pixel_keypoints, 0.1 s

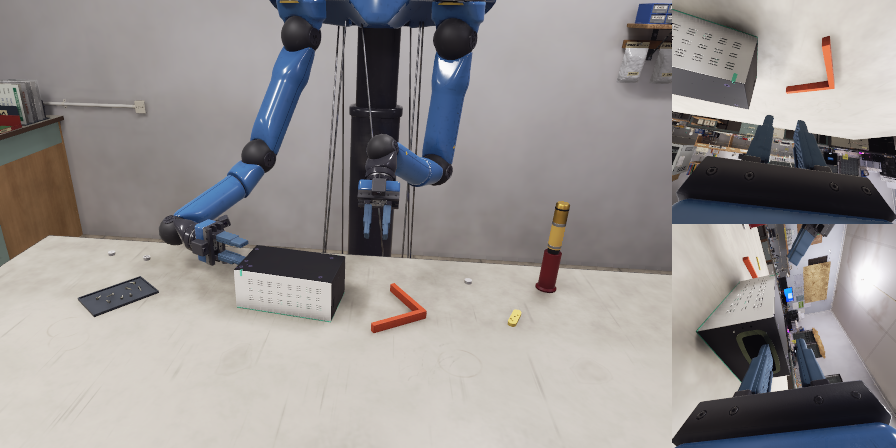R -219 64 1144, 85 22 -48, 1 -92 -40, 35. L 90 18 1112, -10 89 -44, 99 6 -11, 30. Base. Camera 609, 1 -92 -39

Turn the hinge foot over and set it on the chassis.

R368510494406543493404511493 L542429493550498493528496493 B500500500
